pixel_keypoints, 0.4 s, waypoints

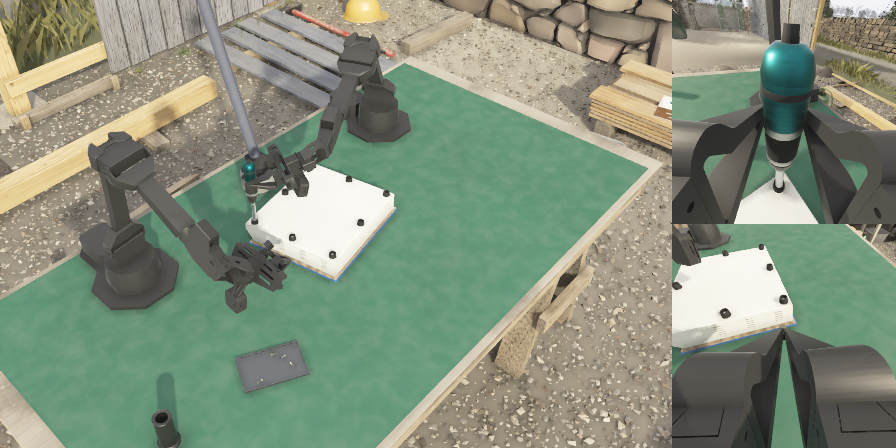R -114 88 1577, 62 -2 79, 69 48 -54, 2. L -218 -107 1706, -90 41 -11, -37 -63 68, 31. Camera 1271, -1 -74 -67

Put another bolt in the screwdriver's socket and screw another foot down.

R423527535460503524464508526 L456406500409428499415442502
